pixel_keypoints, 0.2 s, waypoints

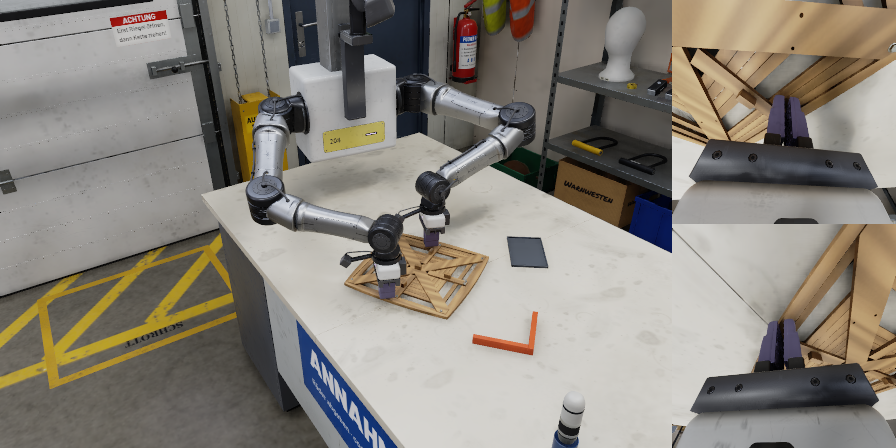R 129 172 1408, 6 86 51, -9 -50 86, 5. L 274 49 1598, 6 86 51, -9 -50 86, 5. Base. Camera 896, -6 -86 -51

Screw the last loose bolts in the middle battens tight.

R549537505548602504552591506 L594468505594517506592527503 B500500500
